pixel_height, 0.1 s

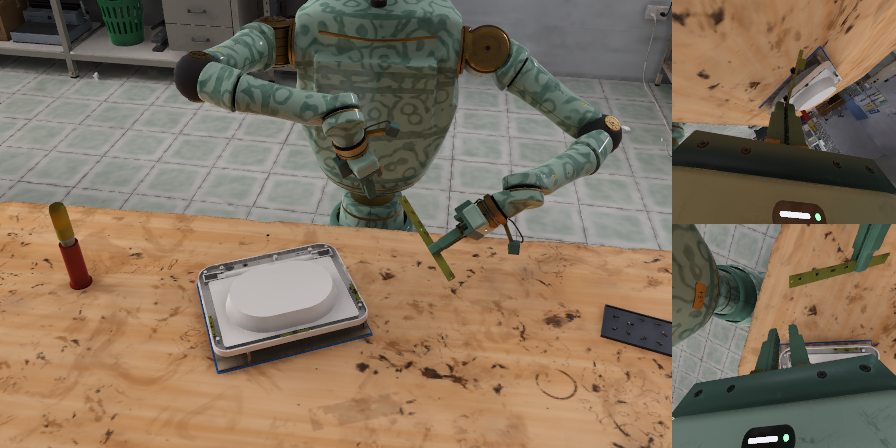R 69 728 1090, 28 93 24, 43 10 -90, 15. L 206 821 1006, -78 61 -11, -40 -64 -66, 3. Base. Camera 937, 0 60 80, 100 0 0

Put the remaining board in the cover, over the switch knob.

R382184213515524501500 L420240124488520517499 B500500500
